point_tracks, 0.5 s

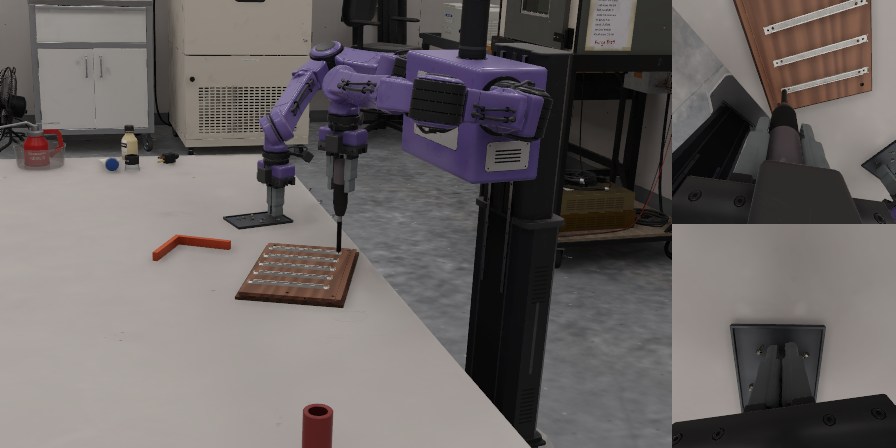R -151 -34 2284, -4 95 30, 66 24 -71, 6. L 11 -84 1966, -3 96 29, -84 -18 50, 32. Base. Camera 667, 4 -96 -29
0: (275.1, 162.6, 2.248)
1: (271.1, 208.3, 2.293)
2: (277.6, 210.8, 2.274)
10: (342.2, 128.5, 1.931)
11: (330.0, 181.7, 1.979)
12: (350.5, 185.6, 1.953)
base: (0.000, 0.000, 0.000)

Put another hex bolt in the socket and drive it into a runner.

0: (255.8, 164.8, 2.210)
1: (253.5, 211.0, 2.257)
2: (257.4, 213.9, 2.235)
10: (342.2, 128.1, 1.931)
11: (332.0, 181.7, 1.977)
12: (348.5, 184.8, 1.955)
